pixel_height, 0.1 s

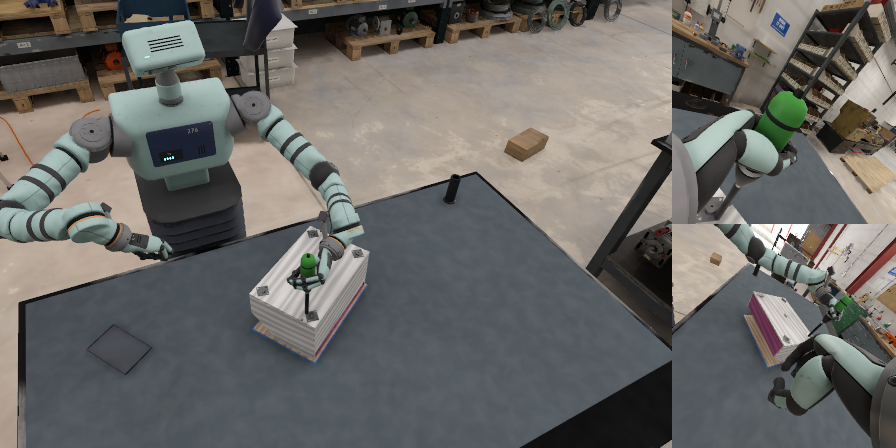R -393 855 751, 0 98 20, 100 -1 7, 4, tips 15 27 91, 15 52 91, 6 37 62. L -60 839 683, -91 23 -33, -36 -6 93, 0, tips 13 -34 103, 17 -39 104, 4 -37 101. Base. Camera 1151, 4 69 72, 100 -5 0

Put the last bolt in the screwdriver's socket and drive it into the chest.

R157258296500500500499t500500500i500500500m500500500 L291281308500500501500t506482492i498520488m500501499 B500500500
